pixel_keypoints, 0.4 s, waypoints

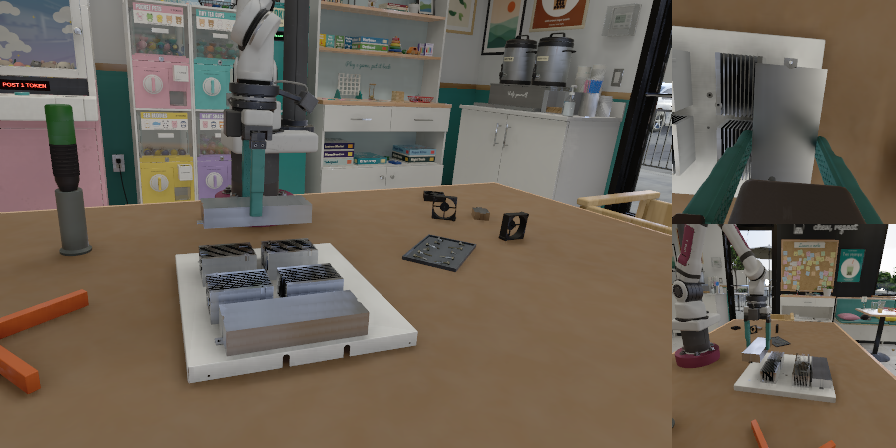R -127 -34 701, -8 95 29, -34 -30 89, 59. Camera 298, 5 -95 -30

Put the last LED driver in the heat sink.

R416360524418487532411468517
